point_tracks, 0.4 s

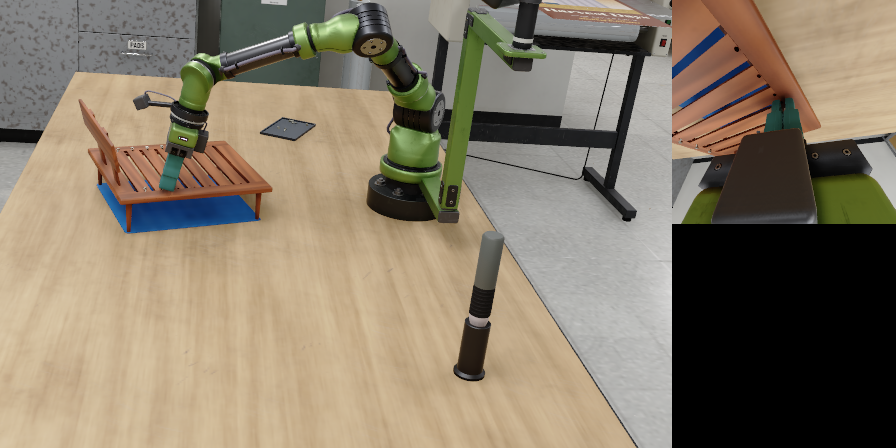R -315 -79 1743, -34 87 36, 12 41 -90, 6. Camera 748, 10 -91 -40
0: (184.9, 122.8, 1.700)
1: (167.4, 178.5, 1.755)
2: (166.7, 183.6, 1.731)

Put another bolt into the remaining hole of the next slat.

0: (184.8, 122.7, 1.700)
1: (167.5, 176.8, 1.762)
2: (166.5, 185.0, 1.724)
